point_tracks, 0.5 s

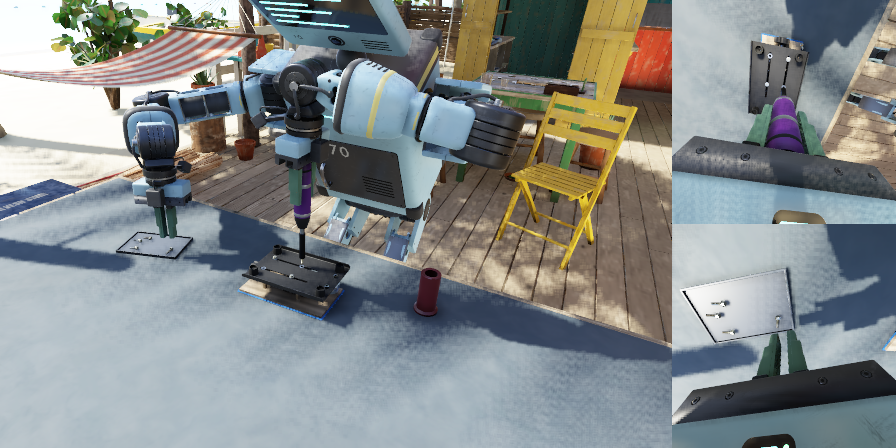R -383 18 1009, -2 92 38, 100 5 -7, 11. L -65 -56 841, -6 87 48, 47 -40 78, 33. Base. Camera 566, 4 -88 -47
0: (160.5, 180.6, 0.963)
1: (160.7, 230.7, 1.010)
2: (173.7, 231.4, 1.008)
10: (302.8, 132.1, 0.783)
11: (308.2, 188.6, 0.862)
12: (293.3, 198.3, 0.820)
base: (0.000, 0.000, 0.000)

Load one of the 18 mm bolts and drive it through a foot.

0: (159.0, 191.9, 0.970)
1: (159.2, 239.2, 1.025)
2: (170.8, 241.5, 1.018)
10: (302.8, 131.5, 0.782)
11: (303.8, 191.0, 0.848)
12: (298.1, 194.7, 0.832)
